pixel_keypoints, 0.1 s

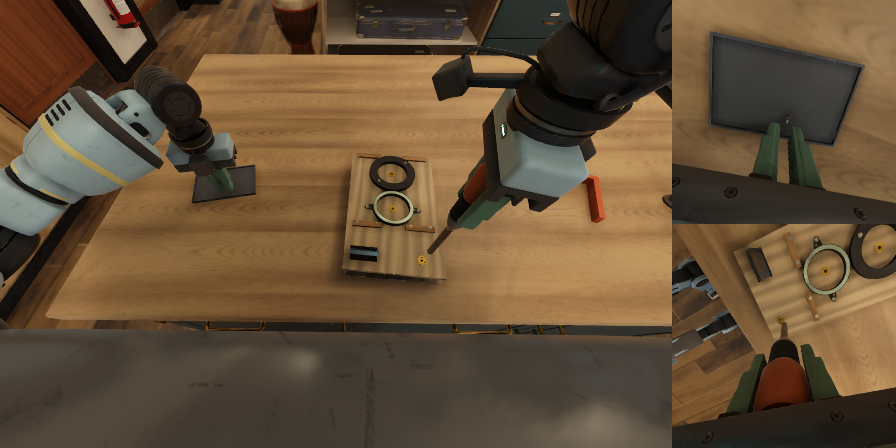R 171 -24 300, -3 51 86, 27 -83 49, 37. L -259 -90 546, 0 52 86, 99 -13 8, 11. Base. Camera 454, 0 -51 -86

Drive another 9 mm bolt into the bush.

R707346495632480528632460468 L363379506396441505382443505 B500500500
